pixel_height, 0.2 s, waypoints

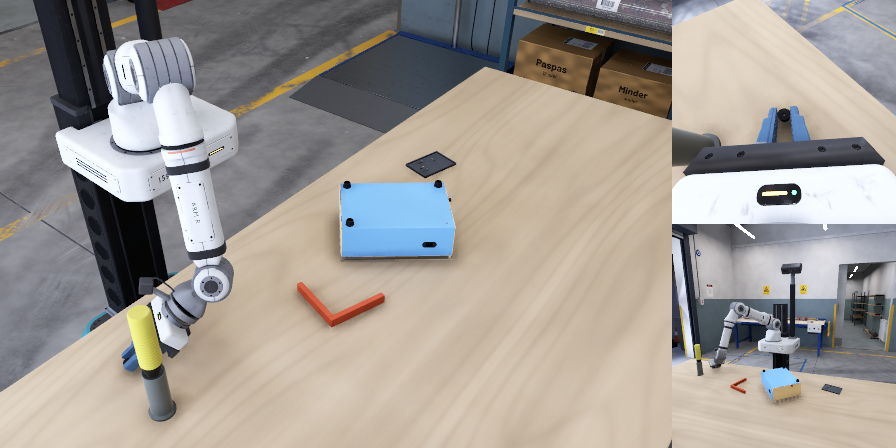R -382 957 857, -71 64 -28, -37 0 93, 18. Base. Camera 978, 0 60 80, 100 0 0

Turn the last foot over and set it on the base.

R129357025507500483490 B500500500
